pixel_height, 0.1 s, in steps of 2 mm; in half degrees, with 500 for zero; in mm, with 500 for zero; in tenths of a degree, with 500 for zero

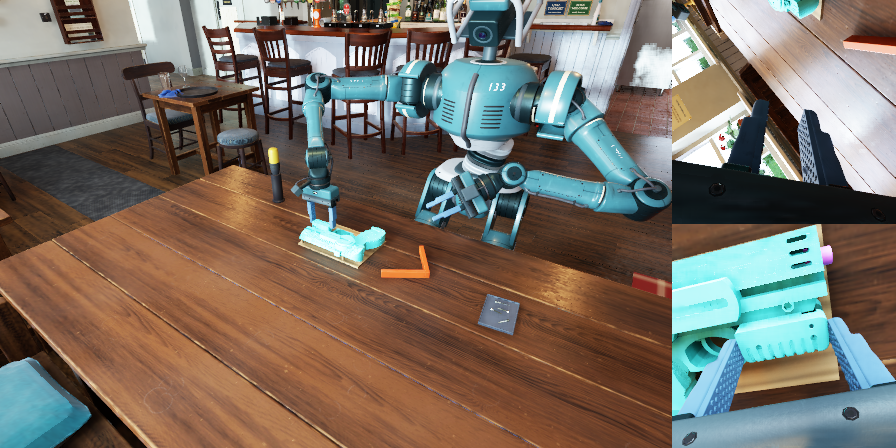R -57 619 1067, 4 100 -4, -81 5 58, 69. L 242 495 893, -90 43 -7, 38 70 -60, 26. Base. Camera 1443, -1 51 86, 100 3 0

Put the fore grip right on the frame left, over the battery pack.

R322221411500500500490 L433210474 B500500500
